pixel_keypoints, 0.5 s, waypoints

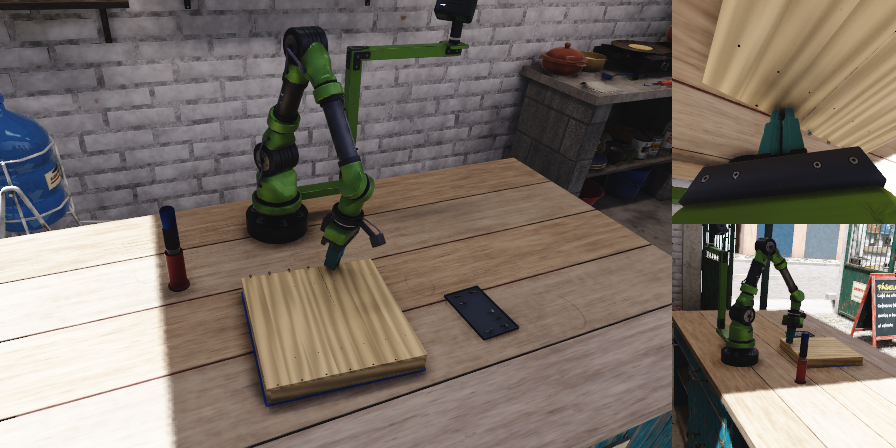R -8 87 1127, -23 76 61, -47 46 -75, 6. Camera 751, 5 -84 -55

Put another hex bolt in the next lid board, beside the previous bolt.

R508498501499549506491563496
